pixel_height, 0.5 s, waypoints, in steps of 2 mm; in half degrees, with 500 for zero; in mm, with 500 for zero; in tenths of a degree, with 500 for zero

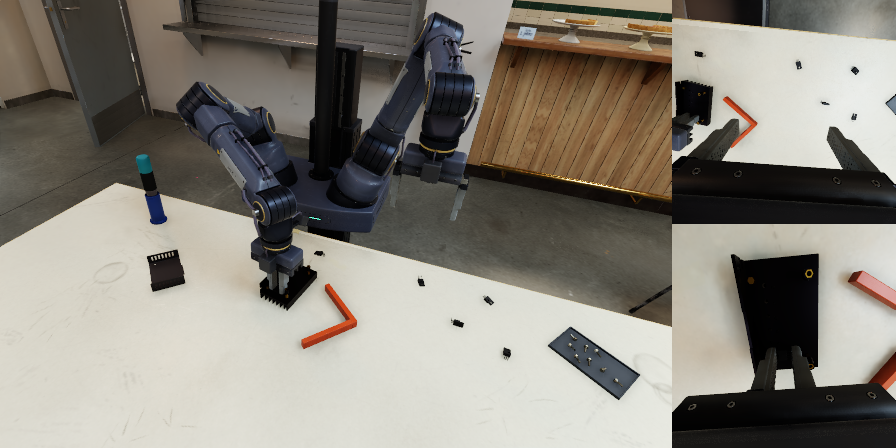R -99 624 626, 0 100 0, 88 0 -48, 18. L 201 389 632, 0 100 0, 94 0 -33, 110. Base. Camera 1420, 3 57 82, 100 -6 0

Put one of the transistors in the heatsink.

R277284401500500500515 L422211508500510500460
